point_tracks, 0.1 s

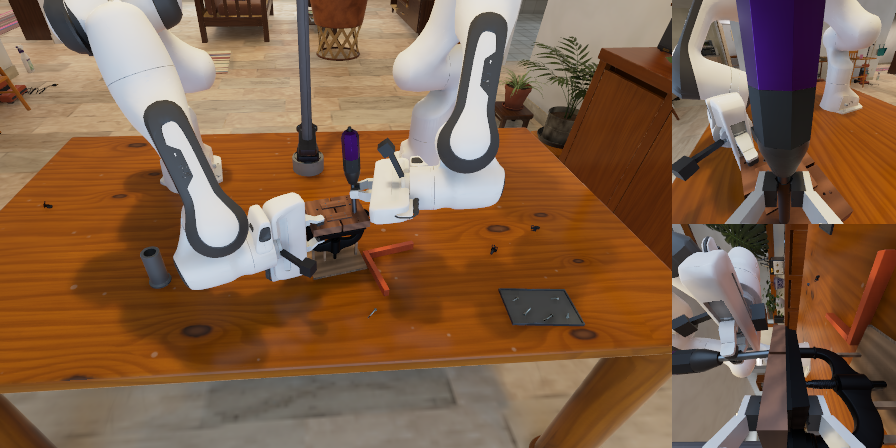R -38 12 838, 88 -28 37, -1 78 63, 34. L 43 -71 824, -98 1 19, 14 -59 79, 11. Camera 669, 1 -78 -63
0: (263.4, 246.1, 0.793)
1: (317.0, 218.9, 0.821)
2: (317.4, 238.4, 0.855)
10: (414.3, 187.4, 0.801)
11: (356.5, 185.3, 0.836)
12: (355.0, 193.0, 0.812)

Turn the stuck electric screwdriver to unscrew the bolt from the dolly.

0: (264.1, 245.6, 0.795)
1: (317.7, 224.5, 0.832)
2: (317.9, 232.1, 0.845)
10: (412.1, 181.9, 0.816)
11: (354.2, 186.0, 0.832)
12: (354.7, 191.1, 0.816)
